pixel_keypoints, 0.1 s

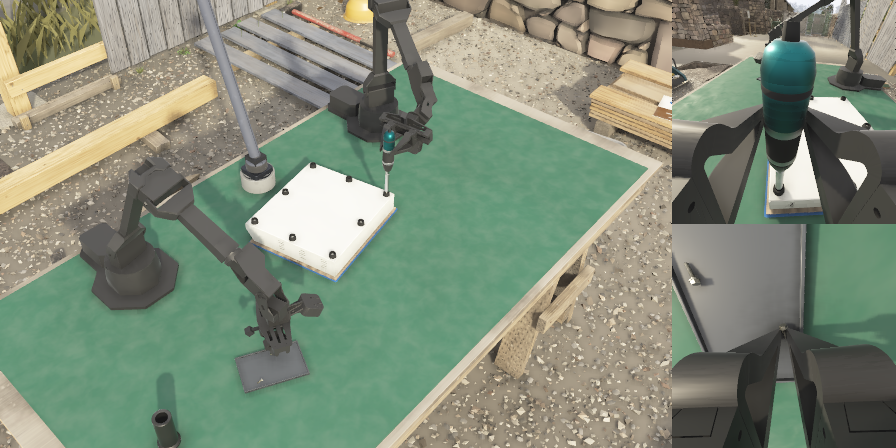R -137 286 1550, 1 74 68, -34 -63 70, 5. L 134 -190 1774, -56 70 -43, -81 -38 44, 31. Camera 1271, -1 -74 -67

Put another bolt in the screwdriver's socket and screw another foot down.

R435636500440692501438683498 L574345500543385499557393501
